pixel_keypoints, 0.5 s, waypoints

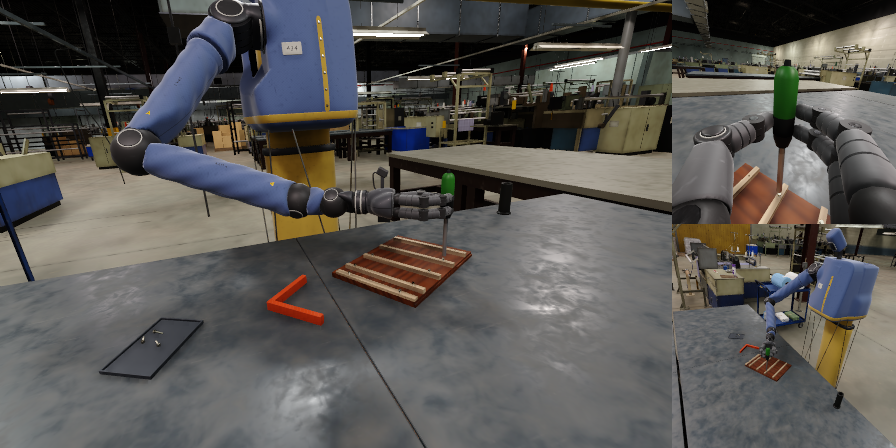R 251 -52 748, 98 1 -21, -20 31 -93, 23, tips 0 -23 176, 15 22 178, -15 22 178. Base. Camera 374, -6 -95 -31

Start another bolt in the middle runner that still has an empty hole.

R540443482591443474592445491t500524490i500479491m500480492
